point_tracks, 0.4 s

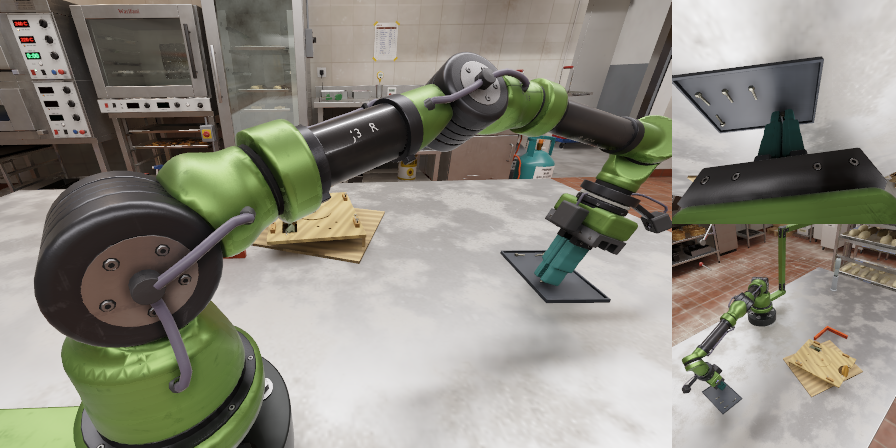R 345 81 502, -33 86 38, 7 42 -90, 6. Camera 314, -1 -90 -43
0: (596.9, 207.4, 0.457)
1: (543.2, 268.5, 0.514)
2: (554.3, 277.7, 0.491)

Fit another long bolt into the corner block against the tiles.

0: (596.2, 199.7, 0.458)
1: (545.4, 264.4, 0.508)
2: (557.6, 272.2, 0.487)
